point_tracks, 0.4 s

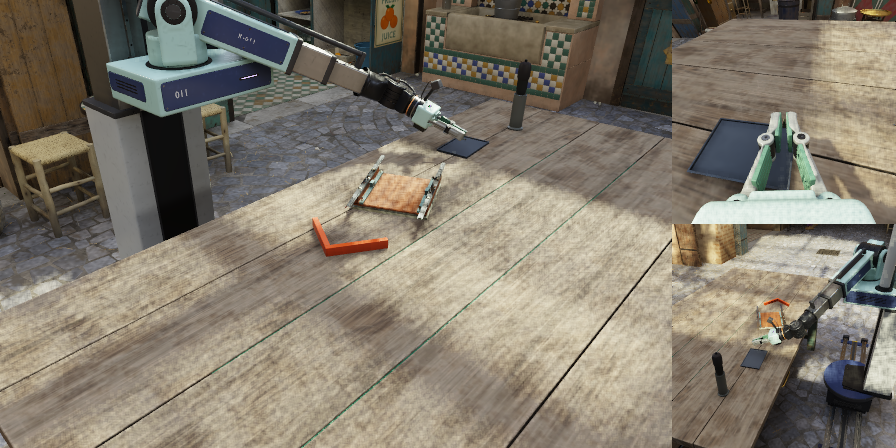R 346 -253 1544, 82 54 -20, -47 44 -77, 6. Base. Camera 610, 0 -87 -50
0: (422.1, 111.3, 1.568)
1: (459.9, 131.1, 1.554)
2: (457.2, 134.0, 1.534)
base: (0.000, 0.000, 0.000)

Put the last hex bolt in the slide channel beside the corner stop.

0: (415.9, 98.4, 1.517)
1: (447.5, 128.4, 1.500)
2: (442.3, 131.0, 1.483)
